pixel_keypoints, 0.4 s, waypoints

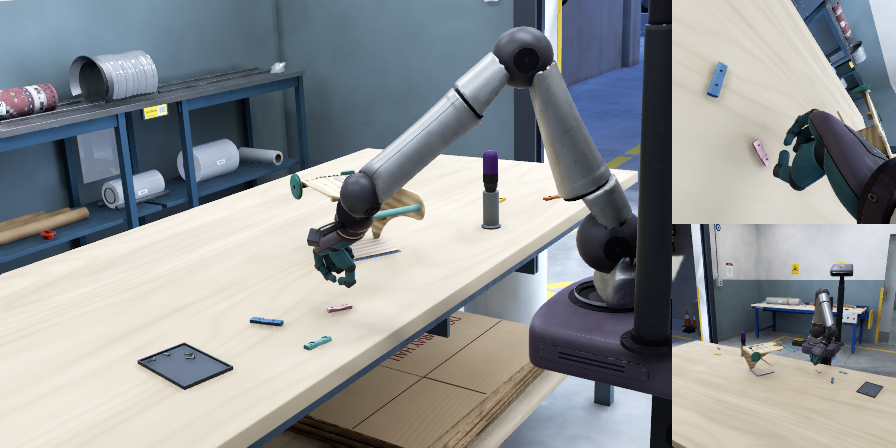R 9 118 1634, 24 88 42, -66 -17 74, 1, tips 18 36 103, 19 59 104, 6 44 70, -10 40 63, -21 39 57. Base. Camera 622, -6 -96 -28

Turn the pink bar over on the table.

R461540499501610492495601502t500490504i499509504m500500504r500500504l500500502 B500500500
